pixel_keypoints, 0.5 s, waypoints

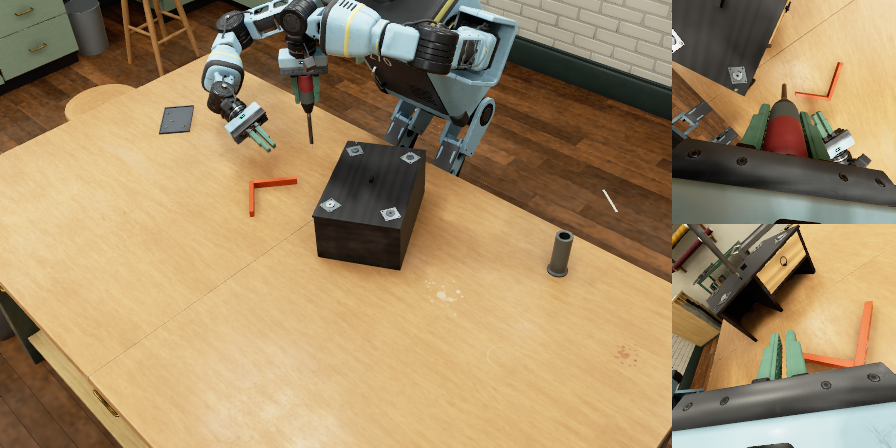R -181 -212 1889, 67 68 -29, -73 66 -17, 7. L -70 -308 1693, 6 75 66, -100 5 4, 36. Base. Camera 1210, -6 -74 -67

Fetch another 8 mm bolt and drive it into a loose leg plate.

R379308518408354531399366540 L517238496515304499523306494 B500500500
